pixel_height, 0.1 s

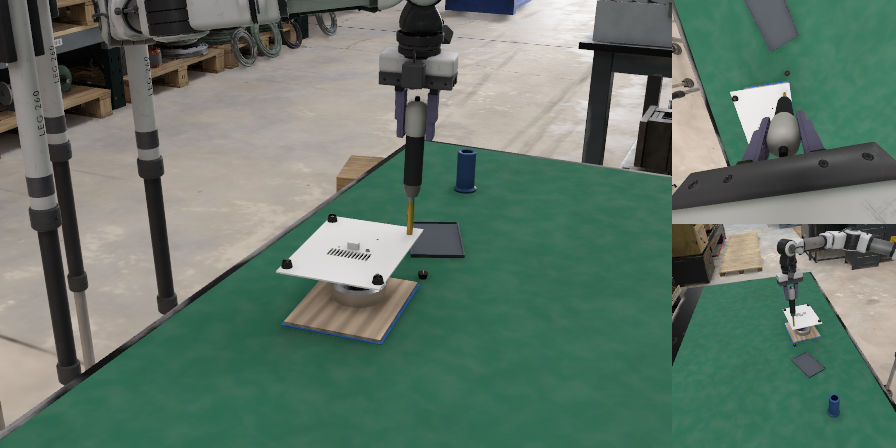R 119 399 1265, -1 100 2, 95 2 -30, 34. Base. Camera 670, 0 40 92, 100 1 0

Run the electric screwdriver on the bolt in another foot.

R416132267498500497466 B500500500
